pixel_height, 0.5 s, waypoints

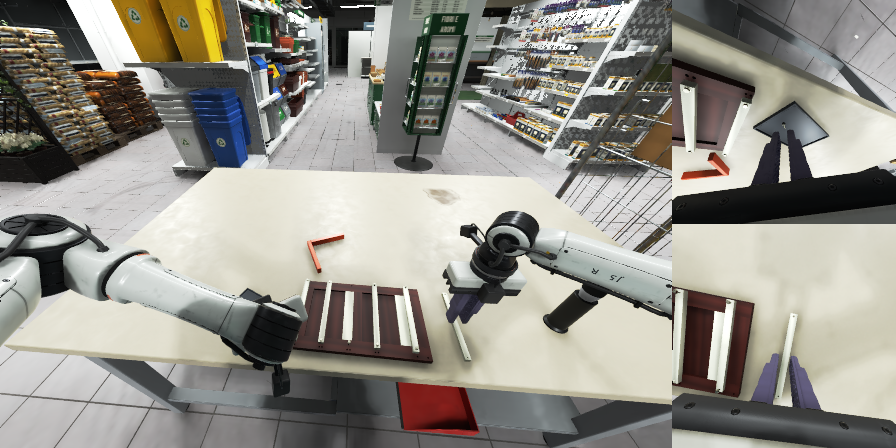R 288 499 286, -1 100 1, 100 1 -4, 20. L -165 495 286, -32 78 54, -87 -2 -50, 13. Base. Head 4 38. Camera 535, 0 61 79, 100 0 0

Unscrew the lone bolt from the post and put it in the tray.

R443310051512445529489 L289318053464548514500 B500500500 E499500
